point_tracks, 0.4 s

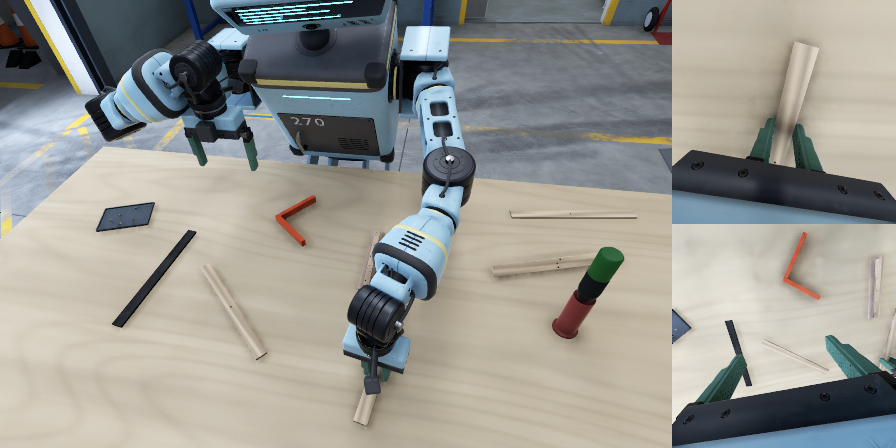R -233 -134 851, 7 70 71, 97 11 -21, 110. L 79 287 773, 8 71 70, -93 -21 31, 26. Base. Camera 767, -7 -71 -70
0: (210.2, 110.0, 0.766)
1: (199.6, 158.2, 0.864)
2: (254.7, 163.0, 0.837)
10: (375.4, 339.5, 0.688)
11: (364.4, 366.3, 0.780)
12: (387.0, 373.9, 0.766)
base: (0.000, 0.000, 0.000)

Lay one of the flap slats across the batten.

10: (375.1, 334.8, 0.678)
11: (370.4, 364.7, 0.766)
12: (380.3, 368.0, 0.760)
